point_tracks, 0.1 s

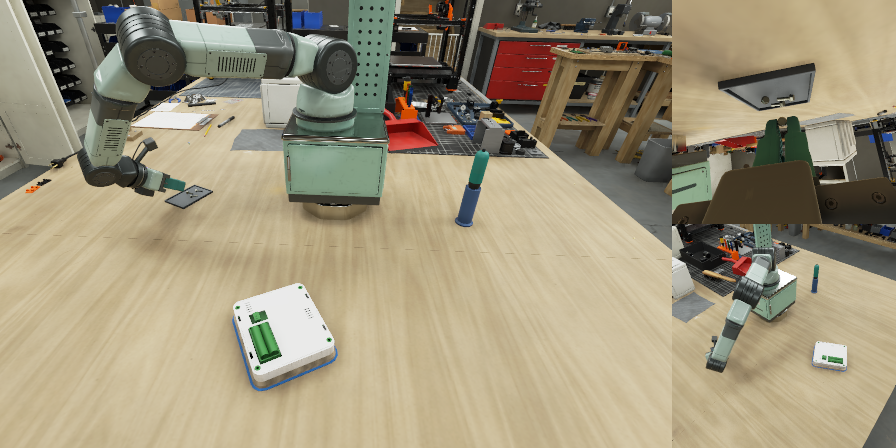R -454 -112 996, 39 9 92, -87 -29 40, 8. Camera 534, 2 -82 -57
0: (139.4, 174.9, 0.886)
1: (180.6, 185.4, 0.991)
2: (173.8, 182.9, 1.002)

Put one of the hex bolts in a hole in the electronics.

0: (138.1, 166.6, 0.860)
1: (180.0, 179.8, 0.965)
2: (173.6, 177.5, 0.975)
